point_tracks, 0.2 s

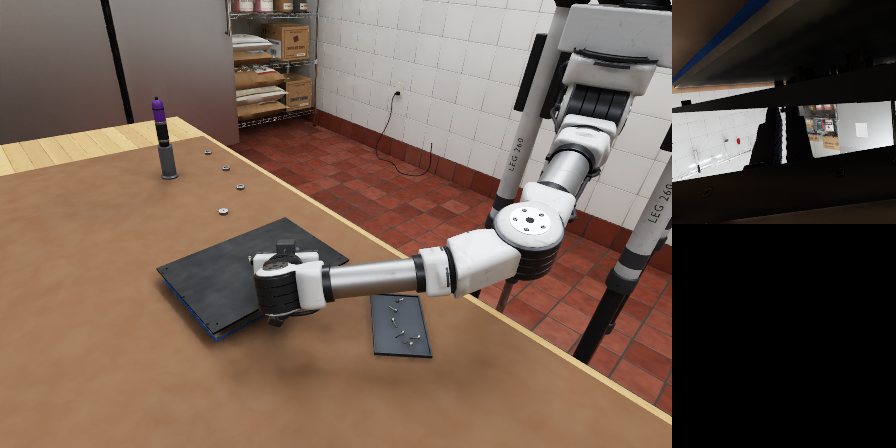R -88 59 809, -2 -16 99, -100 3 -2, 6. Base. Camera 529, 6 -85 -52
0: (285.1, 268.8, 0.691)
1: (297.6, 252.4, 0.810)
2: (284.5, 252.8, 0.809)
base: (0.000, 0.000, 0.000)

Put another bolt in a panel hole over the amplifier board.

0: (285.1, 269.4, 0.692)
1: (301.3, 252.8, 0.810)
2: (280.8, 253.5, 0.810)
